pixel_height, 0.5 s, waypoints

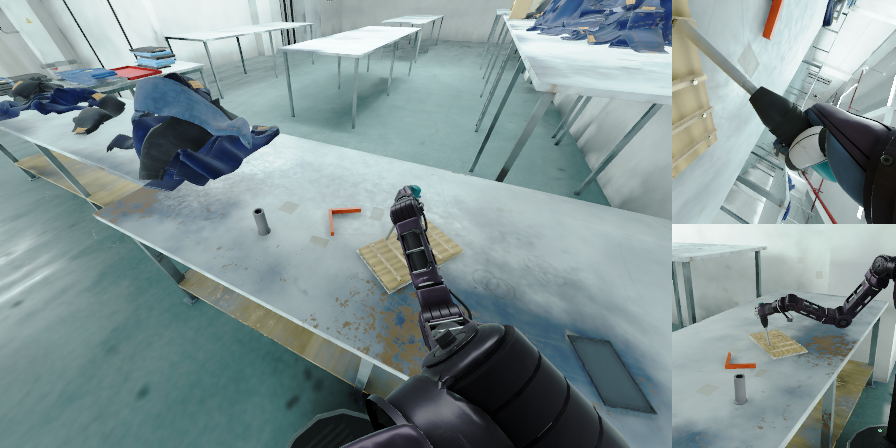R 258 477 581, 79 42 44, -51 7 86, 0, tips 15 38 101, 18 43 103, 4 39 101, -9 40 100, -23 52 91. Base. Head -34 44. Camera 630, 0 70 71, 100 0 0

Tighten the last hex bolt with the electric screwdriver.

R415199165t506521489i498480488m500500500l501499500 B500500500
